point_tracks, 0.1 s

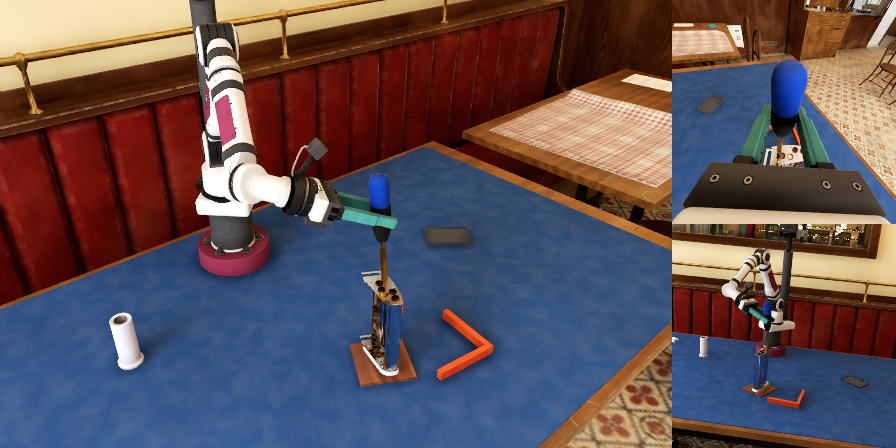R 82 -14 966, 91 20 37, 23 51 -83, 34. Camera 804, 0 -85 -52
0: (318.0, 199.1, 0.922)
1: (379.1, 206.6, 0.989)
2: (388.9, 222.6, 0.944)

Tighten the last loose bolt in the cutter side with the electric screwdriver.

0: (311.0, 205.4, 0.924)
1: (377.0, 213.2, 0.974)
2: (380.5, 219.2, 0.957)
